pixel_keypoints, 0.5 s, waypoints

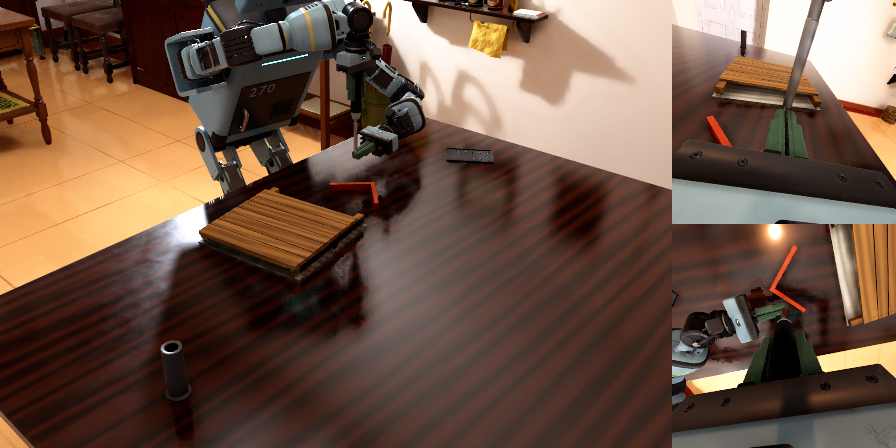R 55 -357 1886, 0 87 50, -67 37 -64, 29. L 63 -201 1983, -67 49 -56, -74 -34 59, 2. Base. Camera 920, 0 -87 -50

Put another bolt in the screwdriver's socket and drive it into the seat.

R519240500521304495516307505 L546365498517388499524392497 B500500500
